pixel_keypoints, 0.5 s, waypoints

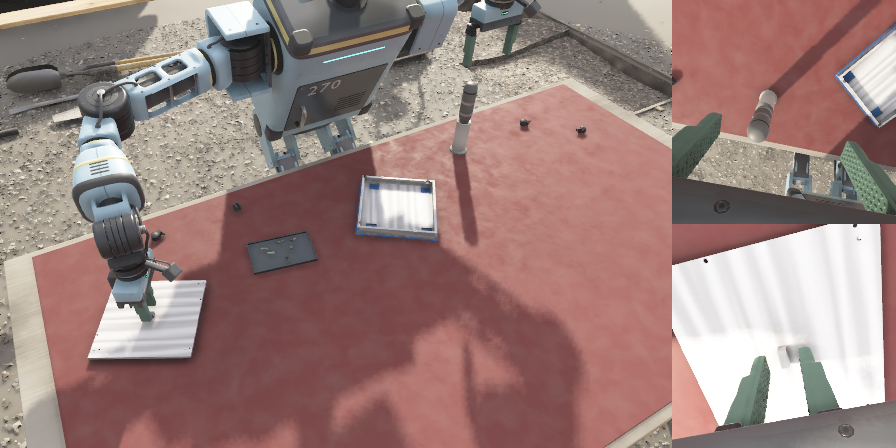R -380 170 1068, 0 72 70, 2 70 -72, 28. L 358 -401 1251, 0 72 69, -88 33 -35, 110. Base. Camera 909, 1 -72 -70

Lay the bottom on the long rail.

R298574510315625500312637519
